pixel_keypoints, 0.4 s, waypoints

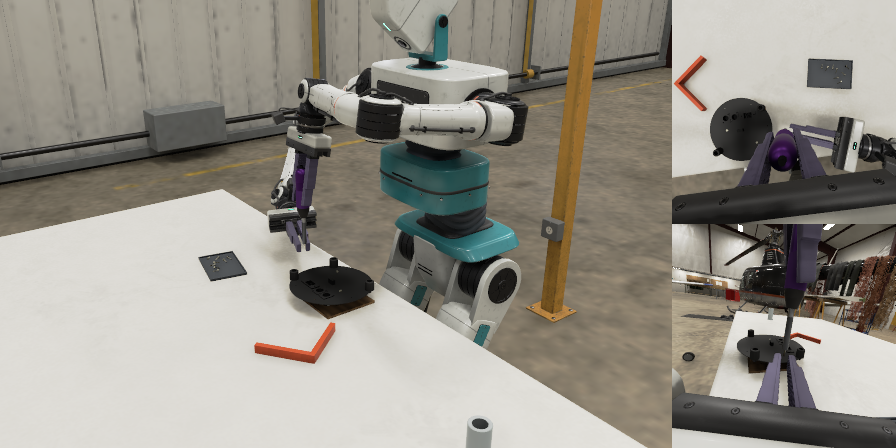R -85 55 1666, 25 48 -84, -97 11 -23, 12. L -84 -62 1592, -13 95 29, -56 -31 77, 33. Base. Camera 751, -2 -93 -38

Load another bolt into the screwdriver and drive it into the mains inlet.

R456496503470529503461530504 L471389498461457496470464501 B500500500
